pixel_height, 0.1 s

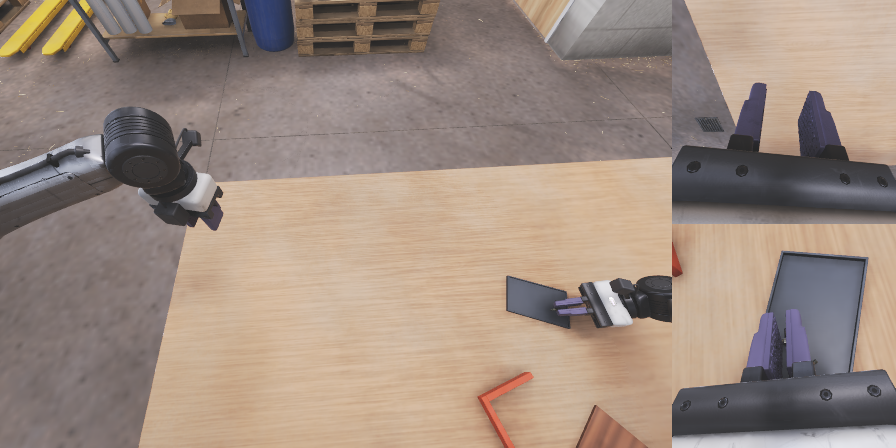R 547 657 118, -85 53 -2, -3 0 100, 8. L -240 417 235, -1 100 0, 99 1 -16, 32. Base. Head 2 62. Camera 696, 0 88 47, 100 0 0

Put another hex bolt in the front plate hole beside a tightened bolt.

R573304075500500500492 L203216279 B500500500 E499500
